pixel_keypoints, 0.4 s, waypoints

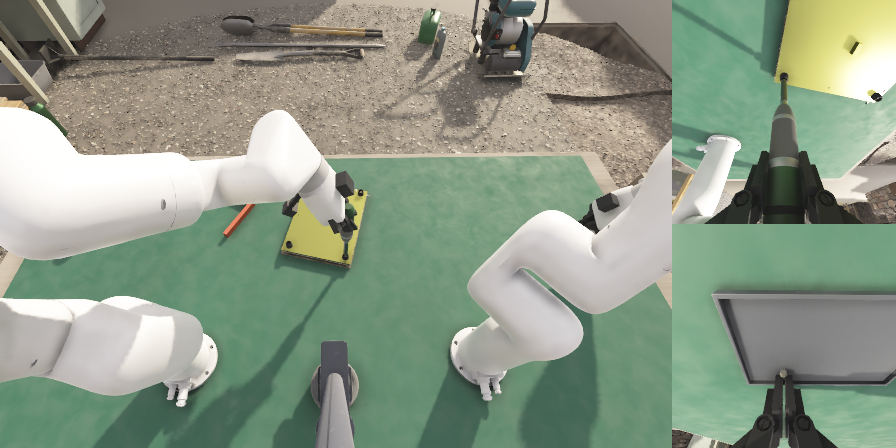R 682 7 907, -36 44 82, -22 82 -53, 2. L 23 -15 706, 46 49 74, 1 -84 55, 30. Camera 795, 0 -55 -84

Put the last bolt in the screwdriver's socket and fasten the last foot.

R796464479747493479747500484 L482441503509482491510494514
